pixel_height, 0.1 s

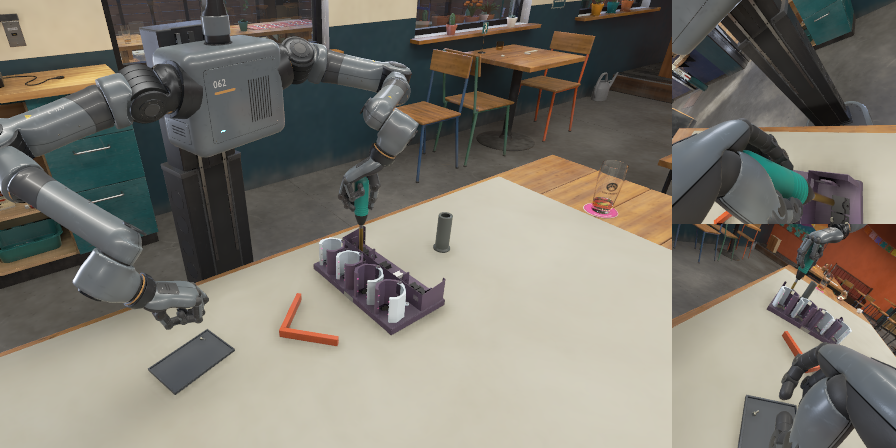R -315 650 706, 1 99 13, 88 -7 47, 4, tips 18 32 106, 25 61 108, 6 44 70, -13 40 62. L 60 557 1032, 9 99 -9, 98 -10 -19, 28, tips 17 -26 123, 26 -71 125, 6 -70 124, -14 -43 56. Base. Camera 731, -1 51 86, 100 1 0

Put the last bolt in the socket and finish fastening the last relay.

R191311096506471505499t500502500i500500500m500500498r500500499 L361203175500500500485t502474491i501513497m499513496r500501501 B500500500
